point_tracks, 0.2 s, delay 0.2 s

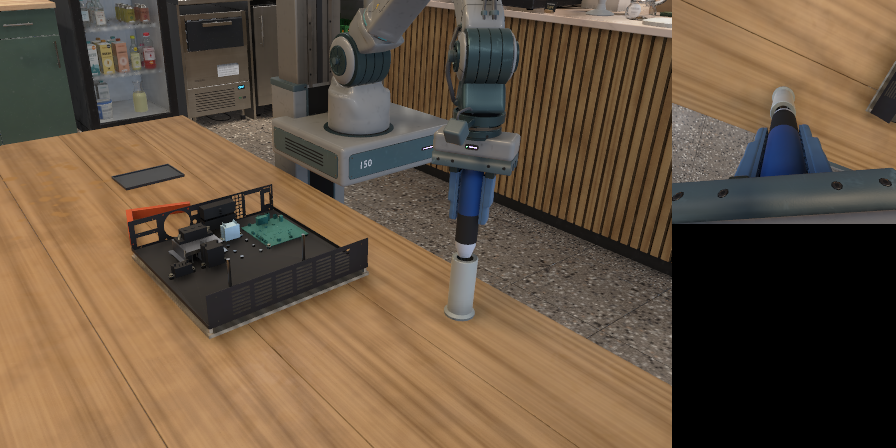R 195 -17 888, 0 90 43, -90 -19 40, 32. Base. Camera 1304, 0 -90 -43
0: (476.3, 131.9, 0.837)
1: (485.7, 214.4, 0.878)
2: (450.7, 208.0, 0.899)
base: (0.000, 0.000, 0.000)

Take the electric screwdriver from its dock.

0: (481.2, 92.5, 0.814)
1: (487.2, 178.6, 0.856)
2: (458.1, 174.0, 0.873)
